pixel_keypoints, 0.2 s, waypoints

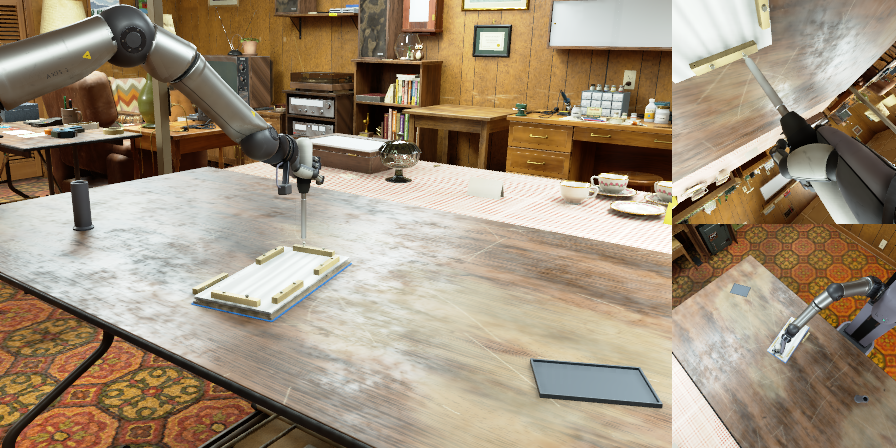R -15 -105 1308, 92 10 38, -40 14 91, 0, tips 31 55 85, 17 30 59, 5 28 61, -8 28 59. Base. Camera 438, 1 -96 -27

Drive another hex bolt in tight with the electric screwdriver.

R436412503494422503490425503t498505497i500508486m500508482r501507478 B500500500
